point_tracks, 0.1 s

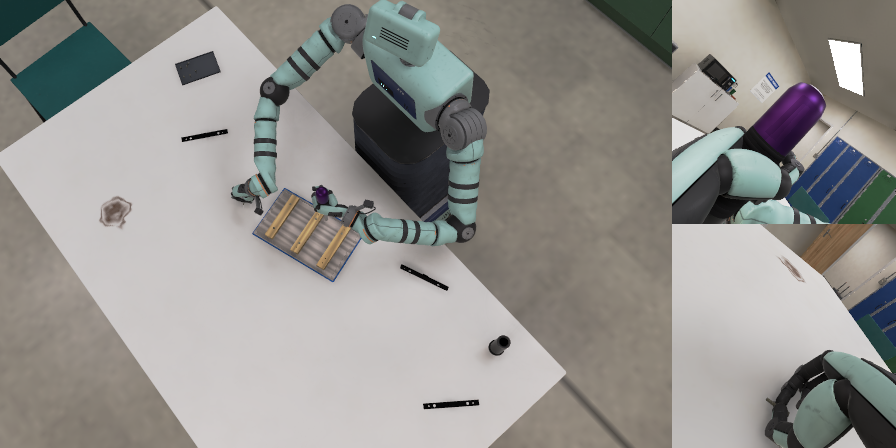R -308 -79 2080, 5 34 94, -95 -26 14, 0, tips 15 33 90, 17 44 92, 6 37 56. L -56 -110 1751, -42 -88 21, 90 -37 22, 0, tips 31 -53 86, 16 -28 62, 5 -27 61. Base. Camera 1909, -5 -34 -94
0: (236.5, 185.5, 1.968)
1: (246.3, 200.5, 2.079)
2: (240.7, 198.9, 2.082)
3: (0.015, 0.033, 0.090)
4: (0.017, 0.044, 0.092)
5: (0.006, 0.037, 0.056)
10: (332.9, 221.5, 1.725)
11: (318.5, 182.9, 1.753)
12: (312.1, 185.4, 1.749)
13: (0.031, -0.053, 0.086)
14: (0.016, -0.028, 0.062)
15: (0.005, -0.027, 0.061)
base: (0.000, 0.000, 0.000)

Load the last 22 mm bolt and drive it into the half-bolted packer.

0: (236.4, 185.4, 1.968)
1: (246.3, 200.3, 2.079)
2: (240.6, 198.8, 2.082)
3: (0.016, 0.036, 0.089)
4: (0.017, 0.041, 0.091)
10: (332.9, 221.3, 1.724)
11: (318.6, 182.7, 1.753)
12: (312.1, 185.2, 1.748)
13: (0.028, -0.063, 0.080)
14: (0.018, -0.038, 0.043)
15: (0.005, -0.037, 0.046)
